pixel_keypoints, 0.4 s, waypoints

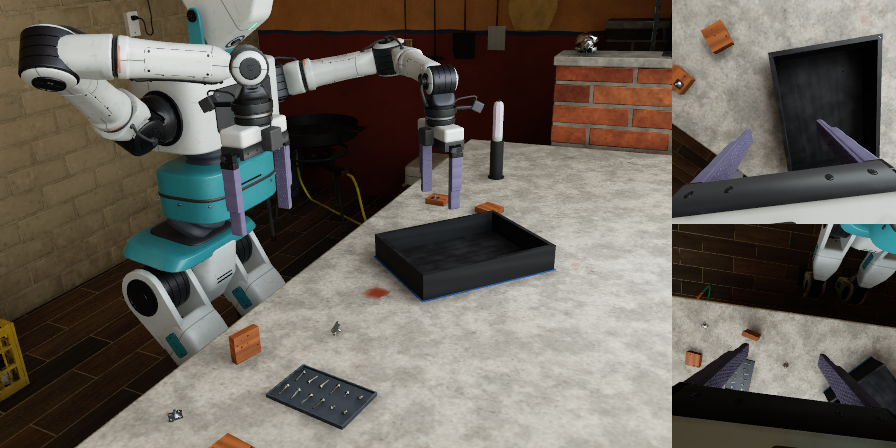R -129 -17 1158, 5 93 38, 49 -35 80, 128. L 236 -67 1490, 6 92 38, 35 34 -87, 118. Base. Camera 637, -5 -93 -38

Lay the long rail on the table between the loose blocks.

R420386500 L602394508609476530596463485 B500500500
